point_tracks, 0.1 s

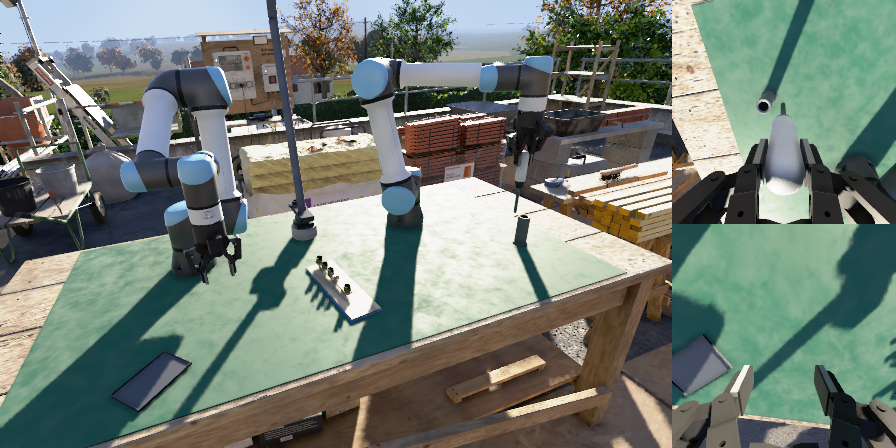R -298 123 956, 5 90 43, 86 -26 44, 60. L 600 -211 1203, 5 91 41, -98 12 -14, 32. Camera 676, -5 -90 -43
0: (208.4, 229.1, 0.904)
1: (201.6, 276.3, 0.939)
2: (233.0, 266.4, 0.973)
10: (528.7, 118.7, 1.153)
11: (515.2, 157.9, 1.199)
12: (529.9, 156.4, 1.206)

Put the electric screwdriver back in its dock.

0: (208.4, 229.1, 0.904)
1: (201.6, 276.2, 0.938)
2: (233.0, 266.4, 0.973)
10: (536.7, 117.8, 1.164)
11: (524.7, 156.6, 1.211)
12: (536.4, 155.3, 1.217)
